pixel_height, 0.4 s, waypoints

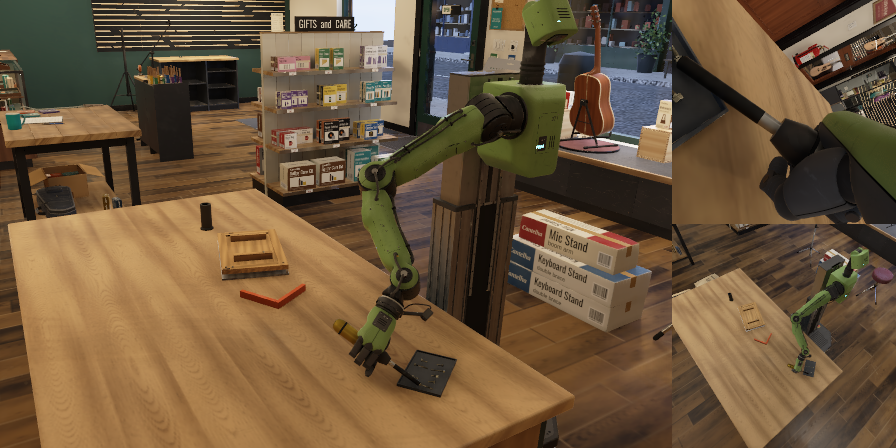R 59 739 1096, -48 88 -2, -25 -16 -95, 0, tips 35 64 102, 21 38 67, 6 37 67, -9 34 61. Base. Camera 750, 0 34 94, 100 -1 0

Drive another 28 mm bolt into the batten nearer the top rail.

R357368011498501501500t499501499i500509489m499508494r499507493 B500500500
